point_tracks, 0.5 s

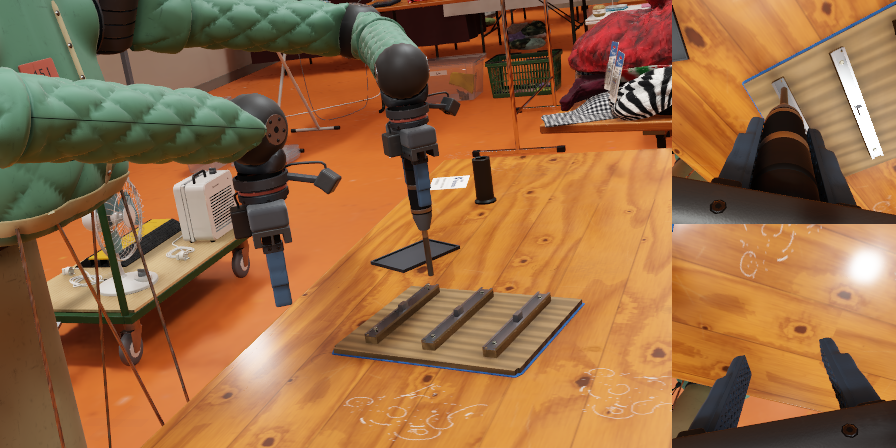R -71 81 1286, 15 95 28, 13 26 -96, 60. L 137 -46 1651, 16 94 29, 29 23 -93, 35. Camera 635, -15 -95 -29
0: (263.3, 197.0, 1.252)
1: (277.3, 276.5, 1.324)
2: (282.0, 296.7, 1.248)
10: (408.4, 124.0, 1.617)
11: (424.6, 198.4, 1.626)
12: (412.4, 191.5, 1.677)

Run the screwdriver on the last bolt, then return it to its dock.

0: (263.2, 197.1, 1.252)
1: (277.2, 276.5, 1.324)
2: (281.9, 296.7, 1.247)
10: (408.4, 123.4, 1.616)
11: (423.5, 197.2, 1.630)
12: (413.4, 191.5, 1.672)
